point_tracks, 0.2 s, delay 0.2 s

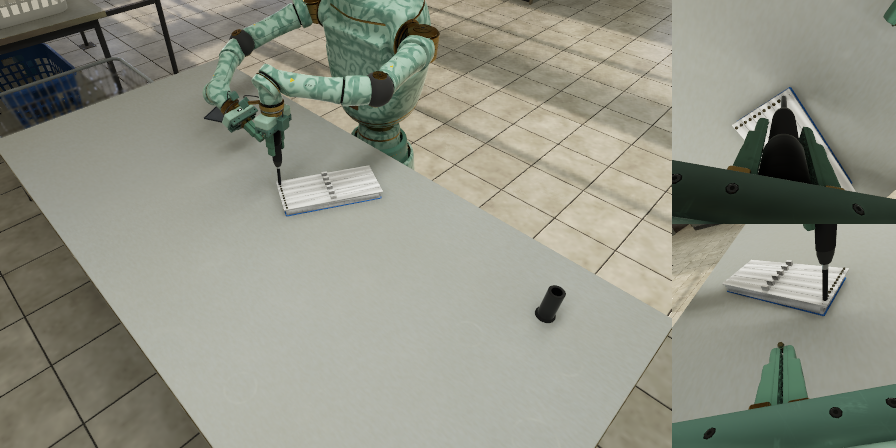R -249 -286 1546, 70 71 -3, -60 56 -57, 2. L -176 -224 1381, 0 73 69, 52 -59 62, 34. Base. Camera 965, -1 -72 -70
0: (234.2, 110.6, 1.550)
1: (261.7, 134.7, 1.552)
2: (257.2, 137.7, 1.539)
10: (271.4, 110.7, 1.299)
11: (280.6, 142.5, 1.398)
12: (269.6, 151.5, 1.365)
base: (0.000, 0.000, 0.000)

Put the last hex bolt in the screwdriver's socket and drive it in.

0: (234.1, 110.8, 1.550)
1: (261.5, 135.0, 1.551)
2: (257.3, 137.7, 1.540)
10: (271.1, 109.5, 1.296)
11: (279.2, 142.0, 1.393)
12: (270.8, 149.6, 1.364)
